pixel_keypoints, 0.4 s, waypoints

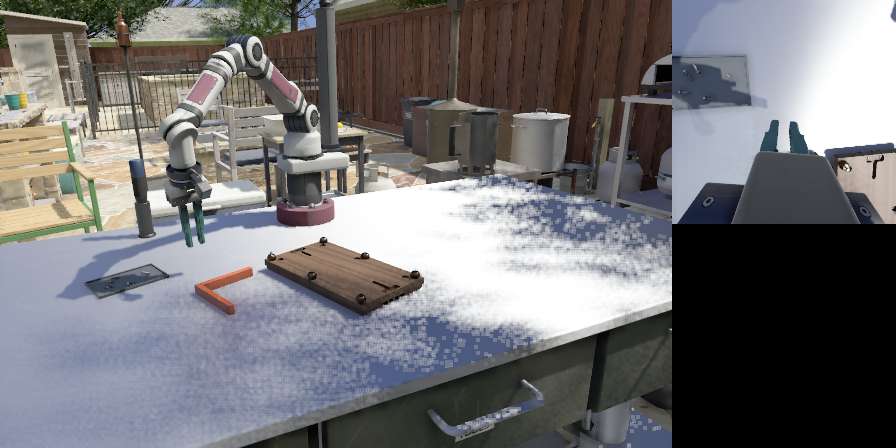R -305 33 1090, -1 86 51, 83 -28 49, 15. Camera 444, -3 -95 -31

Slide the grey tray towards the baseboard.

R318459532318541508333535512
